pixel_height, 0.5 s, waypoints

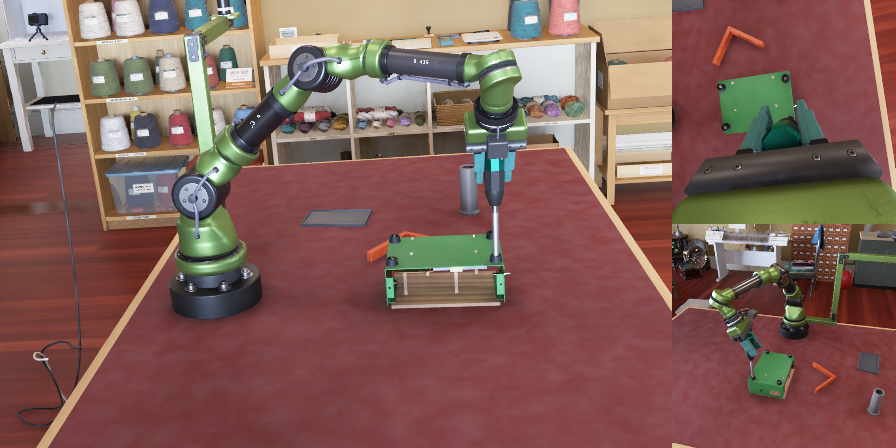R 227 446 1437, 3 87 50, 100 0 -6, 36. Camera 680, -3 34 94, 100 8 0

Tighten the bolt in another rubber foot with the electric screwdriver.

R491173231500500500490
